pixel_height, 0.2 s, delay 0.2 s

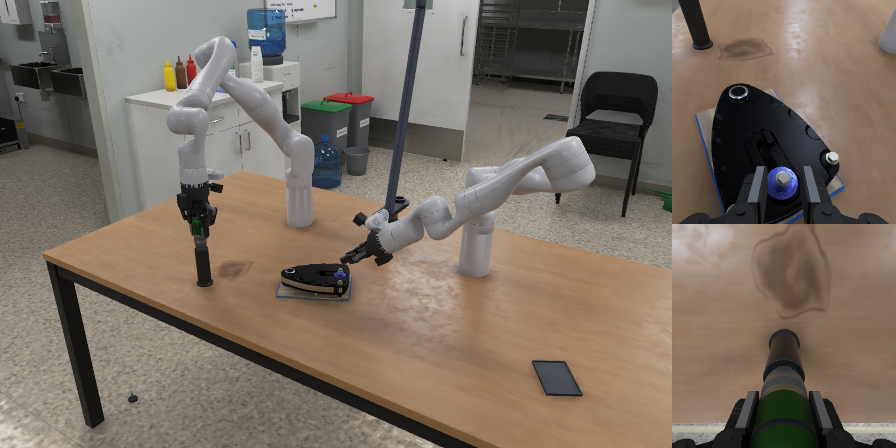R -385 668 1429, -1 100 0, 84 1 -54, 35. L 41 727 1377, -66 59 47, 56 -4 83, 24. Camera 844, 0 42 91, 100 0 0

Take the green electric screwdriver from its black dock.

R198227181500500500465 L351255119499500498500
